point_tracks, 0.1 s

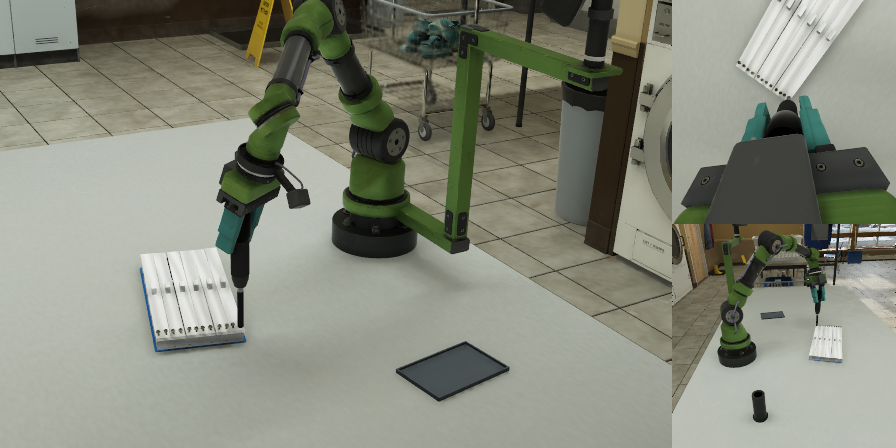R -154 21 1453, -31 80 52, 50 -33 80, 37. Camera 1538, 3 -92 -40
0: (254.7, 171.6, 1.390)
1: (222.8, 243.3, 1.430)
2: (244.6, 230.5, 1.475)

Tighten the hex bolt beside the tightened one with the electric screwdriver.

0: (254.5, 174.4, 1.393)
1: (229.9, 241.4, 1.447)
2: (237.6, 236.9, 1.463)
